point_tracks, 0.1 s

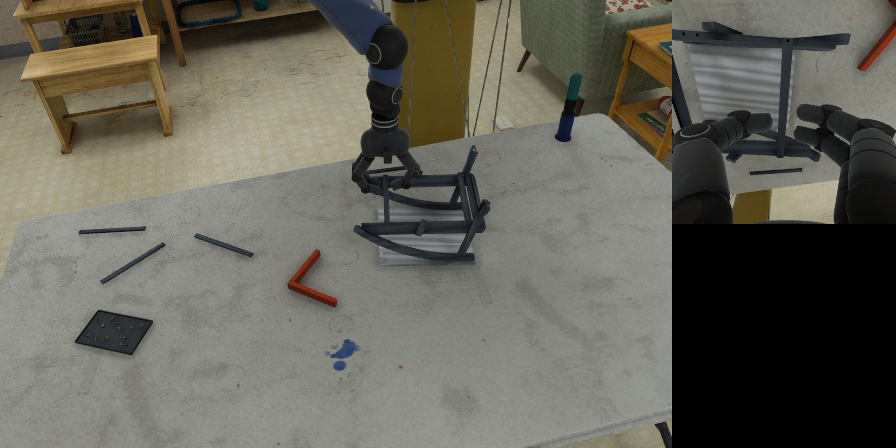R 121 -86 1412, 7 75 66, -100 2 7, 26, tips 0 -25 158, 15 24 160, -15 24 160. Base. Camera 1038, -7 -75 -66
0: (384.2, 146.4, 1.333)
1: (394.3, 187.4, 1.410)
2: (375.2, 188.0, 1.414)
3: (0.000, -0.025, 0.158)
4: (0.015, 0.024, 0.160)
5: (-0.015, 0.024, 0.160)
base: (0.000, 0.000, 0.000)

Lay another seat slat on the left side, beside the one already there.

0: (384.2, 148.2, 1.338)
1: (394.3, 189.1, 1.415)
2: (375.3, 189.6, 1.418)
